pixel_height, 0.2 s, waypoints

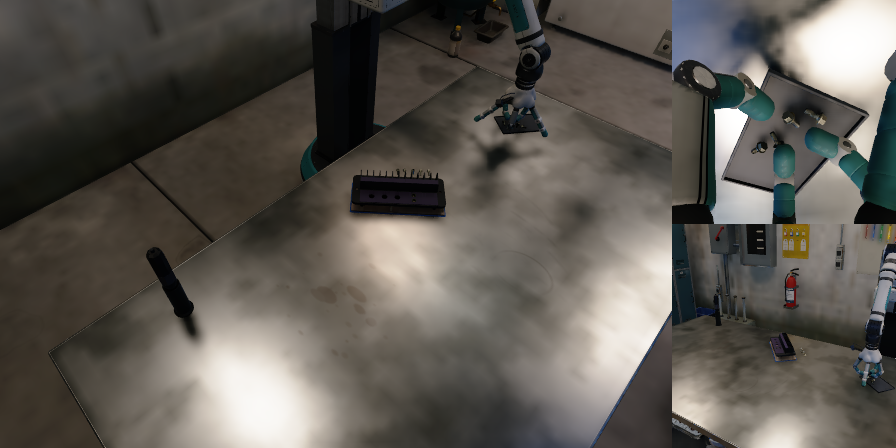R 592 949 1253, -1 100 0, 38 0 92, 34, tips 0 -25 133, 112 -36 130, 15 20 133, -15 20 133, -113 -37 129. Base. Camera 973, -1 76 65, 100 1 0

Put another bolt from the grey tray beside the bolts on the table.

R511122024500496499500t500500500i502499498m500500500r500500500l500500499 B500500500
